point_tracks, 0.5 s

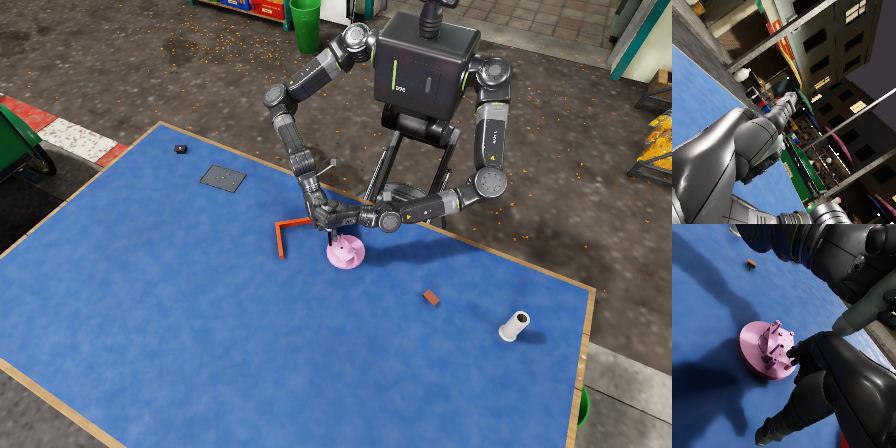R -25 10 1253, 12 70 71, 40 62 -68, 68, tips 15 -11 124, 15 102 125, 7 43 74, -10 40 66, -22 39 60. L -63 -77 1091, -78 -59 21, 59 -59 56, 0, tips 67 -94 79, 21 -43 84, 5 -37 78, -11 -33 72, -29 -45 74. Base. Camera 1065, -1 -59 -81
0: (322.1, 198.6, 1.168)
1: (322.2, 217.8, 1.282)
2: (332.8, 235.0, 1.223)
3: (0.015, -0.011, 0.124)
4: (0.015, 0.102, 0.125)
5: (0.007, 0.043, 0.074)
6: (-0.010, 0.040, 0.066)
7: (-0.022, 0.039, 0.060)
10: (346.3, 220.5, 1.067)
11: (314.7, 193.5, 1.097)
12: (310.3, 197.4, 1.086)
13: (0.067, -0.094, 0.079)
14: (0.021, -0.043, 0.084)
15: (0.005, -0.037, 0.078)
16: (-0.011, -0.033, 0.072)
17: (-0.029, -0.045, 0.074)
base: (0.000, 0.000, 0.000)

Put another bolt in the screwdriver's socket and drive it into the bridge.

0: (322.2, 198.5, 1.168)
1: (322.3, 217.8, 1.283)
2: (332.8, 234.9, 1.223)
3: (0.015, -0.010, 0.123)
4: (0.015, 0.103, 0.124)
7: (-0.022, 0.039, 0.059)
10: (346.7, 220.1, 1.066)
11: (315.0, 193.0, 1.096)
12: (310.6, 196.9, 1.084)
13: (0.063, -0.096, 0.080)
14: (0.021, -0.043, 0.079)
15: (0.005, -0.038, 0.073)
16: (-0.011, -0.034, 0.067)
17: (-0.029, -0.045, 0.073)
